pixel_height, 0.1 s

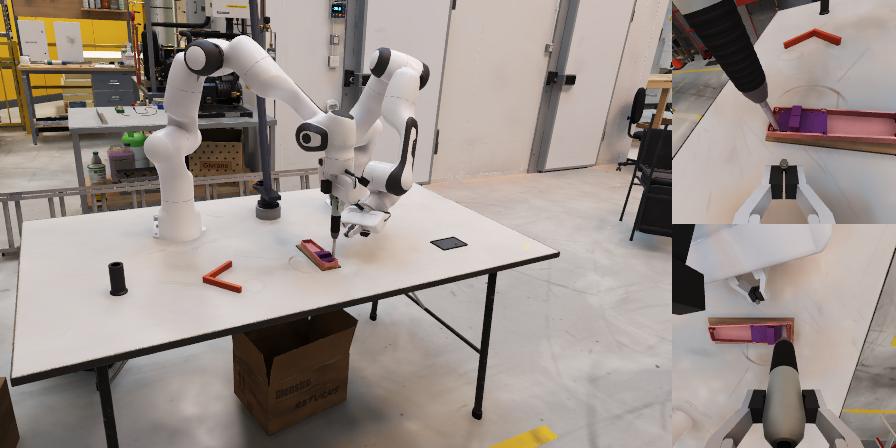R 30 535 1510, 0 100 0, 47 0 -88, 30. L 77 661 1581, -61 47 -63, -62 21 76, 2. Camera 746, 2 37 93, 100 -5 0

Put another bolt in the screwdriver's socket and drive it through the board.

R336204211500500500490 L338237075508487518498
